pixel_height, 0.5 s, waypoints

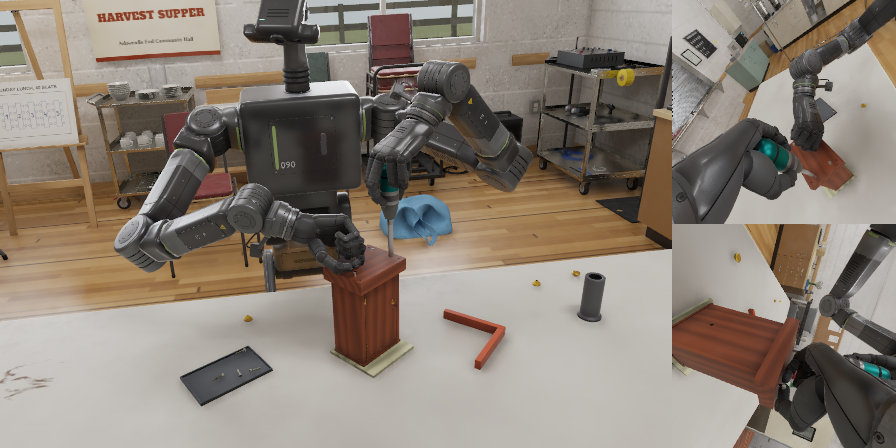R 13 456 841, 59 49 -64, 73 1 68, 0, tips 17 38 106, 19 56 107, 7 43 72, -10 40 64, -21 39 58. L 80 338 898, -4 100 -4, 81 5 58, 26, tips 15 -28 124, 23 -69 125, 7 -69 125, -10 -43 56, -22 -42 51. Base. Camera 654, -2 40 92, 100 5 0

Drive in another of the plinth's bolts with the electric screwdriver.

R356272192500500501500t500500500i500501501m500500500r500500500l500500499 L389197312500501500485t503473490i498512497m499514495r500500500l500500500 B500500500
